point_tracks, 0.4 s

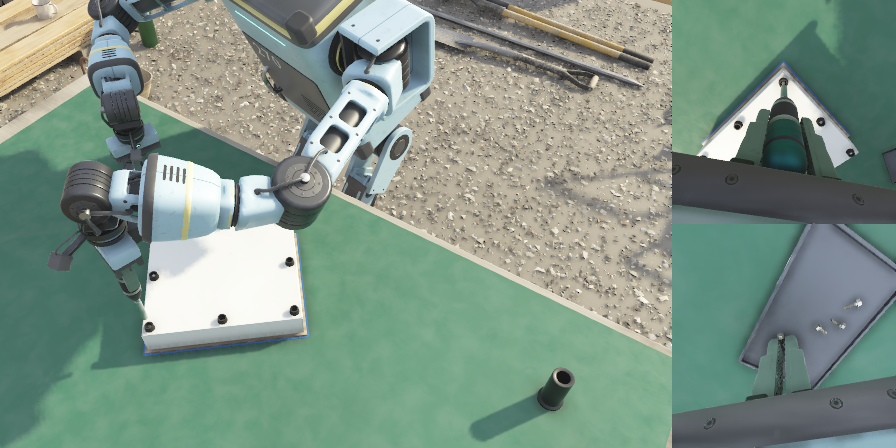R -484 -131 1488, -2 63 77, -82 43 -37, 5. L -358 90 1015, -1 65 76, -65 -58 48, 31. Base. Camera 1819, 0 -65 -76
0: (130.4, 134.9, 1.395)
1: (146.9, 168.7, 1.493)
2: (137.4, 172.7, 1.484)
10: (105.9, 230.8, 0.924)
11: (118.7, 266.4, 1.027)
12: (133.0, 284.8, 1.003)
base: (0.000, 0.000, 0.000)

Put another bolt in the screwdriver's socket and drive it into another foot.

0: (131.0, 135.8, 1.393)
1: (146.6, 169.9, 1.490)
2: (139.0, 173.1, 1.482)
10: (105.8, 230.4, 0.923)
11: (123.0, 271.5, 1.019)
12: (128.6, 278.8, 1.010)
